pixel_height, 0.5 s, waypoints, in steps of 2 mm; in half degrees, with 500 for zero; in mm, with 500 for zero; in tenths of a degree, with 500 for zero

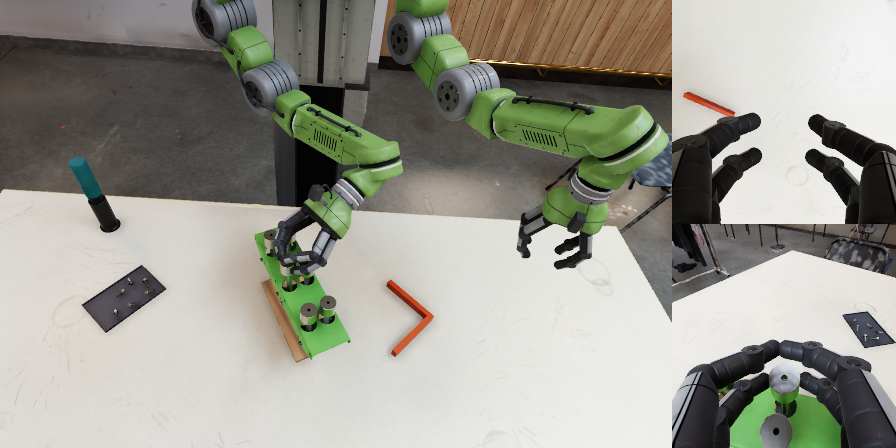R -51 612 449, -66 49 -57, -65 0 76, 0, tips 18 -9 142, 18 3 140, -18 20 146, -18 -20 146. L 425 573 463, 0 100 0, 93 0 -37, 42, tips 18 29 147, 18 -29 147, -18 -29 146, -18 29 147. Base. Camera 1591, 5 75 66, 100 -7 0

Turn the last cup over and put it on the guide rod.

R286266476500500500500t500505498i500494498m500475489r500525489 L543249509500500500499t500499500i500500500m500499500r500501500 B500500500
